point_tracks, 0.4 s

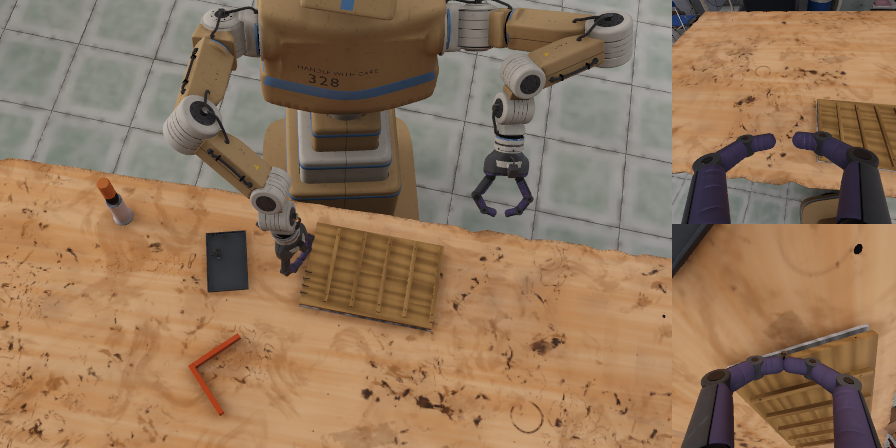R -80 87 1797, 18 44 88, 55 -78 28, 0, tips 0 -7 130, 0 6 130. L 350 -15 1637, -4 94 35, -100 -4 0, 17, tips 0 17 130, 0 -16 130. Base. Camera 1742, 2 -37 -93
0: (289.0, 238.3, 1.692)
1: (298.4, 263.6, 1.795)
2: (303.2, 256.8, 1.800)
3: (0.000, -0.007, 0.130)
4: (0.000, 0.006, 0.130)
10: (505.8, 161.7, 1.595)
11: (490.6, 215.6, 1.637)
12: (507.7, 216.3, 1.637)
13: (0.000, 0.017, 0.130)
14: (0.000, -0.016, 0.130)
base: (0.000, 0.000, 0.000)

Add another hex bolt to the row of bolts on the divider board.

0: (295.8, 240.4, 1.700)
1: (308.0, 266.0, 1.801)
2: (309.8, 258.3, 1.809)
3: (0.000, -0.006, 0.129)
4: (0.000, 0.003, 0.128)
10: (505.9, 161.7, 1.595)
11: (490.7, 215.5, 1.637)
12: (507.8, 216.3, 1.637)
